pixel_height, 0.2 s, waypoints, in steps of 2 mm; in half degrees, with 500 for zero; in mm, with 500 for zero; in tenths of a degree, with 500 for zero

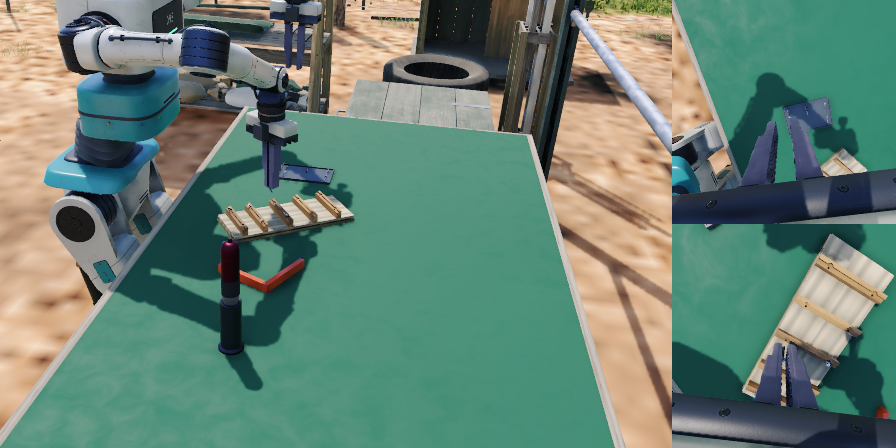R -113 749 1601, 2 100 1, 74 0 -67, 6. L -82 552 1941, 0 100 0, 97 0 -22, 18. Base. Camera 1598, 3 47 88, 100 -6 0

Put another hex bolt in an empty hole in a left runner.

R264186427489510511494 L293063523 B500500500
